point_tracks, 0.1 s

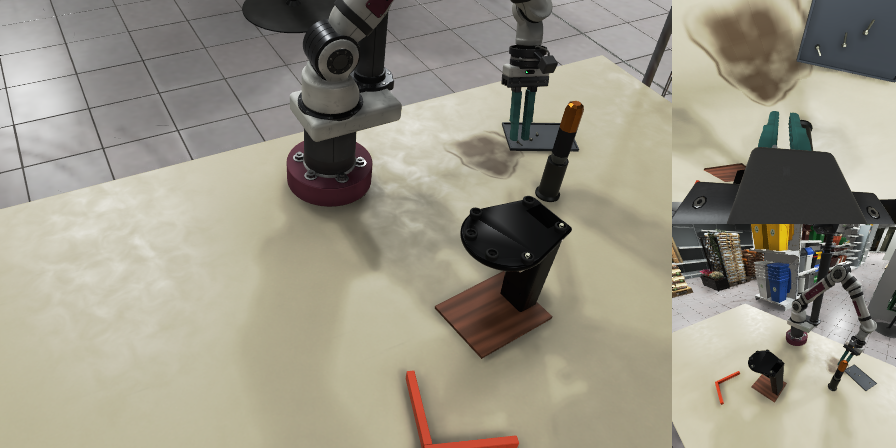R 370 -181 1344, 1 92 39, 99 -6 11, 12. Camera 871, 2 -72 -69
0: (524.6, 73.0, 1.297)
1: (511.0, 133.4, 1.343)
2: (526.4, 132.7, 1.346)

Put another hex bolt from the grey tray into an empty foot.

0: (532.9, 74.8, 1.323)
1: (517.0, 130.9, 1.386)
2: (531.5, 129.4, 1.391)
